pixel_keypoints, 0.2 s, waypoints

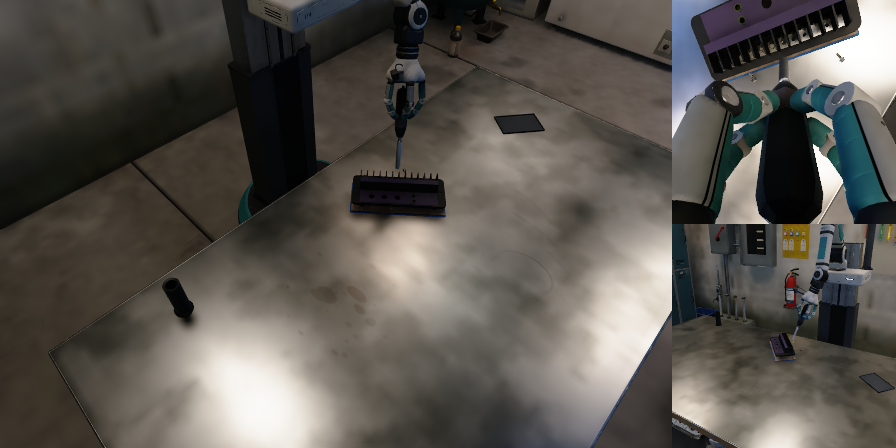R 186 -311 1251, -2 89 45, -20 -45 87, 28, tips 0 -20 146, 20 -6 146, 13 19 146, -13 19 147, -19 -6 146. Base. Camera 973, -1 -65 -76

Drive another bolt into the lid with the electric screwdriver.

R560266543559333539553330526t500514493i473519478m477474477r528478477l524504485 B500500500
